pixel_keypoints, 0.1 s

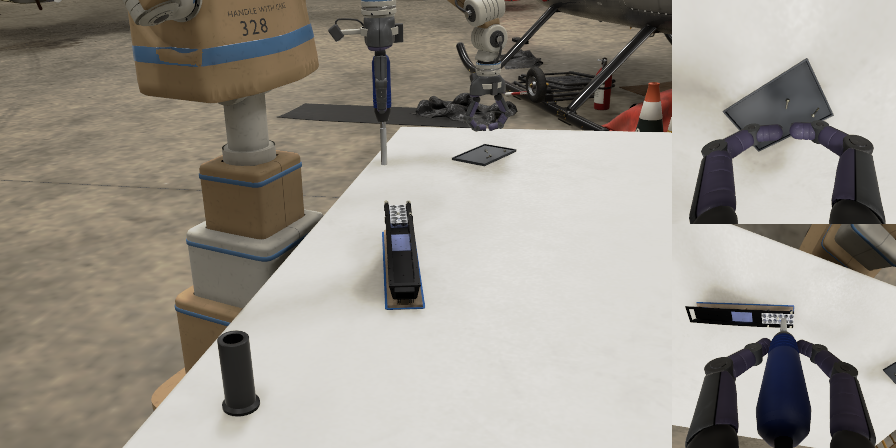R 81 -218 1331, 5 93 37, 5 -37 93, 26, tips 0 -22 146, 0 21 146. L 377 -228 1879, 5 93 37, 95 -16 27, 6, tips 0 14 126, 0 -9 125. Base. Camera 558, -6 -93 -37

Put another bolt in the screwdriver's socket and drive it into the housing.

R542212500544318505544313495t500515494i500475490 L650307508652377506645378509t500496500i500505499
